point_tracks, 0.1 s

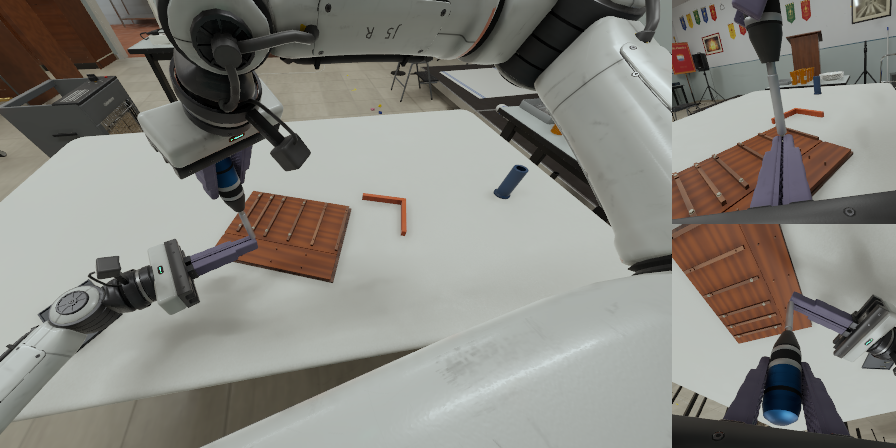R -181 -67 364, -41 28 87, -65 58 -49, 37. L -180 41 471, 81 -36 46, 58 62 -53, 1. Base. Head -20 50. Camera 492, 0 -64 -77
0: (221.3, 136.4, 0.260)
1: (238.9, 173.4, 0.378)
2: (207.4, 190.7, 0.350)
10: (185.5, 268.4, 0.416)
11: (251.2, 245.8, 0.466)
12: (247.5, 239.1, 0.477)
base: (0.000, 0.000, 0.000)
head: (-0.348, 0.874)

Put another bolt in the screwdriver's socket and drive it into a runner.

0: (227.1, 133.7, 0.265)
1: (234.0, 174.6, 0.377)
2: (210.6, 190.8, 0.351)
10: (185.3, 268.3, 0.415)
11: (251.0, 245.5, 0.465)
12: (247.4, 239.1, 0.476)
